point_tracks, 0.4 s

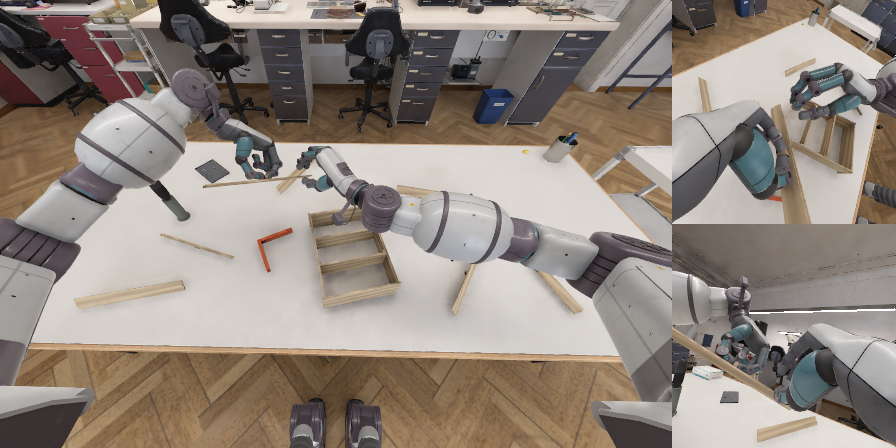R -87 -144 634, -68 -2 73, -17 -97 -19, 21, tips 21 37 153, 30 78 154, 6 78 155. L -196 -122 626, 22 96 17, -63 27 -72, 0, tips 24 -44 133, 28 -67 135, 9 -56 79. Base. Camera 713, 0 -59 -81
0: (333.0, 164.9, 0.546)
1: (305.8, 179.2, 0.638)
2: (303.0, 164.7, 0.630)
3: (0.021, 0.037, 0.153)
4: (0.030, 0.078, 0.154)
5: (0.006, 0.078, 0.155)
10: (252.8, 135.1, 0.606)
11: (261.7, 179.7, 0.619)
12: (267.9, 178.7, 0.633)
13: (0.024, -0.044, 0.133)
14: (0.028, -0.067, 0.135)
15: (0.009, -0.056, 0.079)
base: (0.000, 0.000, 0.000)

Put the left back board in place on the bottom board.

0: (336.2, 164.3, 0.539)
1: (308.2, 178.9, 0.631)
2: (305.4, 164.3, 0.623)
5: (0.006, 0.079, 0.155)
10: (252.8, 135.2, 0.606)
11: (261.7, 179.7, 0.619)
12: (267.9, 178.8, 0.633)
13: (0.025, -0.048, 0.131)
14: (0.029, -0.063, 0.133)
